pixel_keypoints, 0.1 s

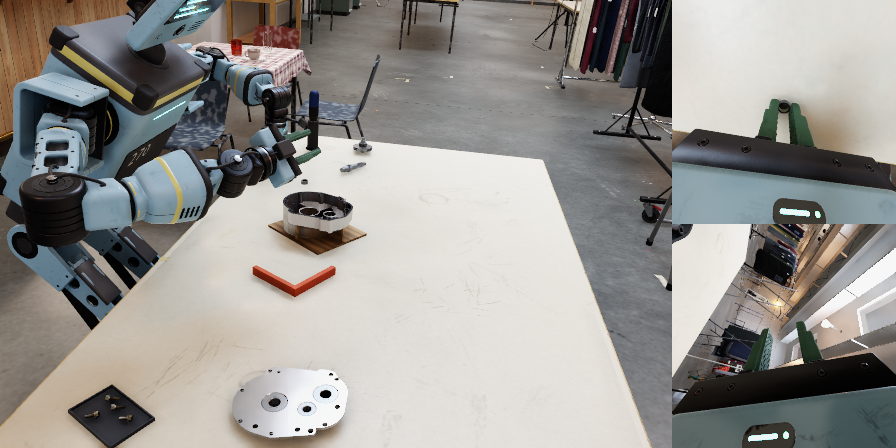R -56 -169 1239, 67 -36 64, -48 -88 1, 35. L -196 -205 1919, -5 90 43, -19 42 -89, 16. Base. Camera 1446, 5 -90 -44

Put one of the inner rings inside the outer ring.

R427409518469396527454364524 L440352500439407504440405497 B500500500
